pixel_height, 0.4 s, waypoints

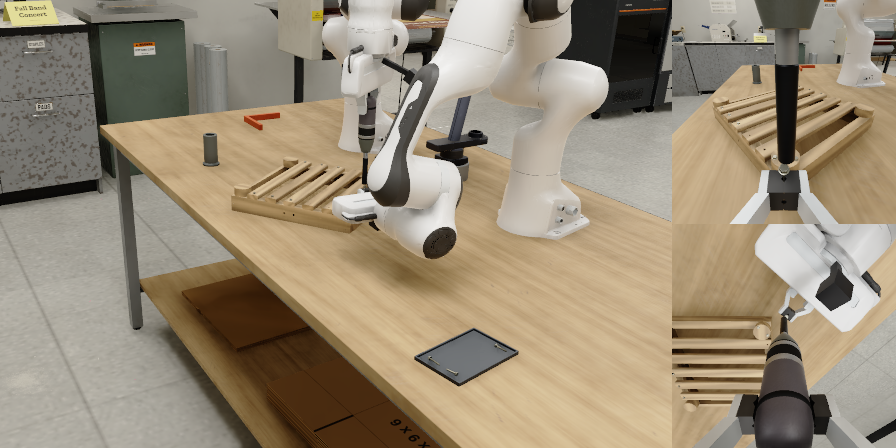R 73 352 1478, 1 100 0, -41 0 -91, 35. L 77 538 1467, -44 0 90, 90 0 44, 0. Camera 658, 1 38 92, 100 -3 0

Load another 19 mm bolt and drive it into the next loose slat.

R365095322500500500465 L365193119500500500499
